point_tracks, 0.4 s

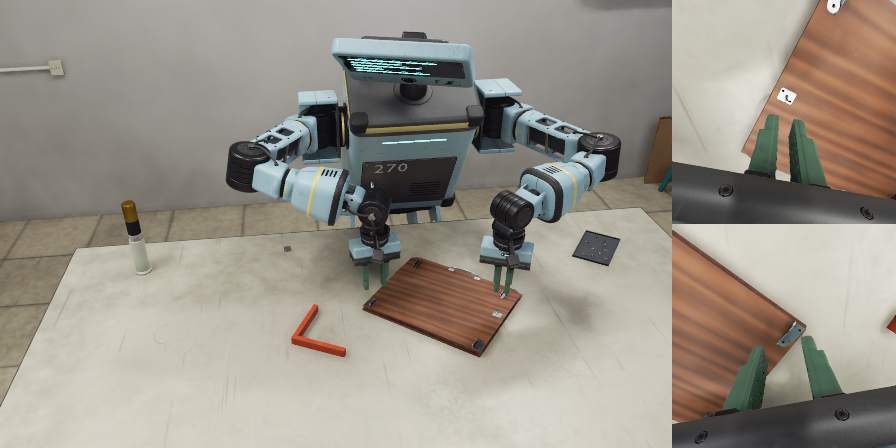R 93 140 1509, 3 85 52, -97 16 -20, 34. L 388 147 1464, 4 85 53, -94 -15 30, 12. Base. Camera 995, -3 -85 -52
0: (373.7, 239.5, 1.446)
1: (384.3, 279.3, 1.514)
2: (363.0, 283.2, 1.504)
10: (506.6, 243.1, 1.401)
11: (494.1, 284.5, 1.469)
12: (508.1, 287.0, 1.460)
base: (0.000, 0.000, 0.000)

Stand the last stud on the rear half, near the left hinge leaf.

0: (373.5, 239.2, 1.447)
1: (384.1, 279.0, 1.515)
2: (362.8, 283.0, 1.504)
10: (506.2, 242.4, 1.402)
11: (493.7, 283.8, 1.470)
12: (507.7, 286.3, 1.460)
base: (-0.034, -0.024, 0.000)
